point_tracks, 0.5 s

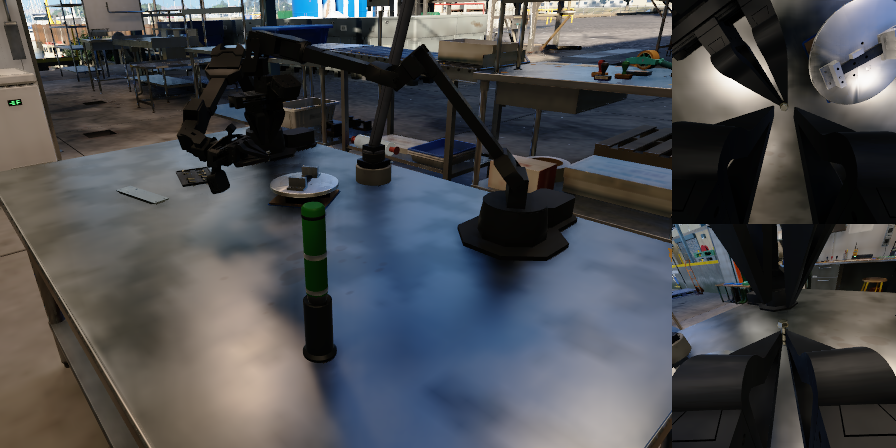R -159 -147 1092, 93 25 -26, -34 39 -85, 3. L -152 -187 1070, 3 92 40, 77 -28 58, 18. Camera 438, -3 -92 -40
0: (217.7, 146.1, 1.122)
1: (266.5, 156.1, 1.101)
2: (261.7, 158.9, 1.082)
10: (261.3, 81.8, 1.023)
11: (273.4, 136.5, 1.081)
12: (258.8, 139.5, 1.059)

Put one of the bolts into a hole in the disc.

0: (217.7, 146.1, 1.123)
1: (266.2, 156.2, 1.100)
2: (262.1, 158.7, 1.083)
10: (262.8, 91.8, 1.028)
11: (274.5, 145.7, 1.088)
12: (260.0, 148.8, 1.065)
